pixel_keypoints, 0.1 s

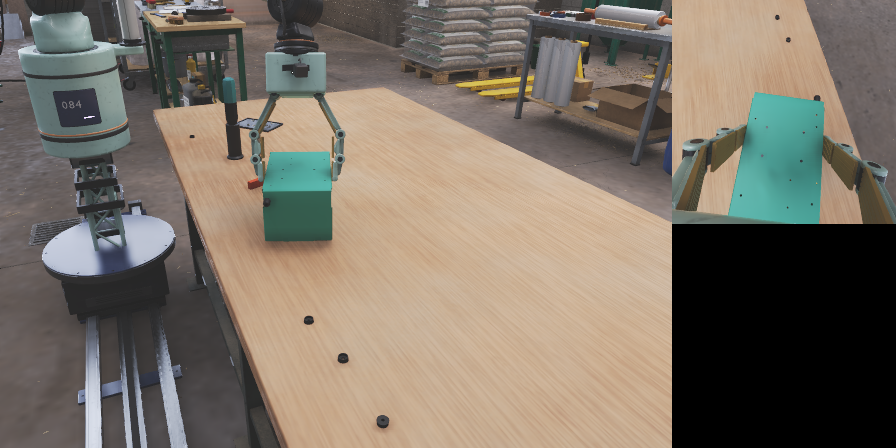R -79 -103 1099, 0 99 15, -100 1 -3, 137. Base. Camera 538, 0 -89 -46

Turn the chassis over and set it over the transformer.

R461336501495423501428424501 B500500500
